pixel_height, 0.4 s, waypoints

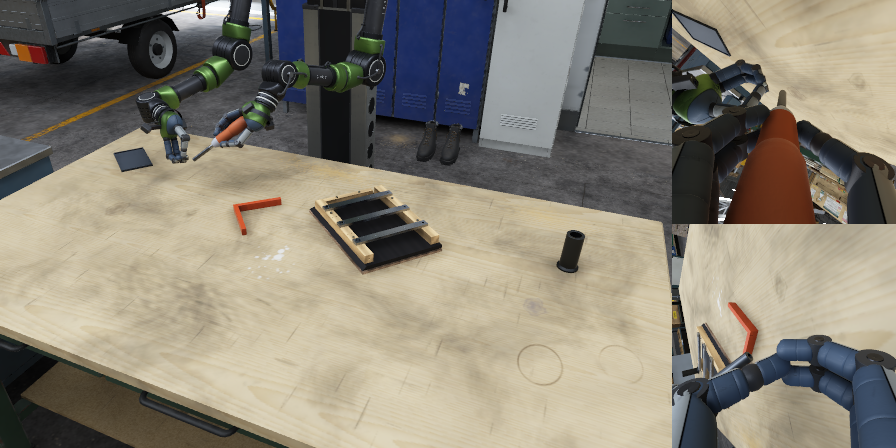R -434 668 1415, 39 64 -66, -55 74 39, 0, tips 0 -4 128, 12 4 130, -12 4 130. L -312 597 1398, -82 57 -6, 35 42 -84, 19, tips 0 16 144, 12 -20 146, -12 -19 147. Base. Camera 764, 0 53 85, 100 0 0

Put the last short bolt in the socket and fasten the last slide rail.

R186159097500506491500t500503498i500498499m500497498 L222138167500500500485t500480490i500519493m500518493 B500500500
